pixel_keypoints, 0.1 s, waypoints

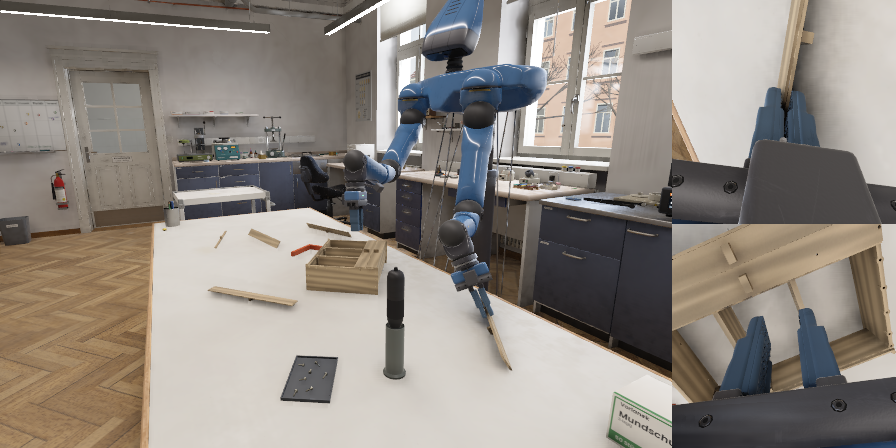R 71 12 1337, 3 100 8, -39 8 -92, 26. L 395 230 1034, 34 92 -21, -87 39 29, 7. Base. Camera 501, -2 -97 -23

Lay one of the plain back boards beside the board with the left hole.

R519451500 L630565501644631499652628501 B500501501
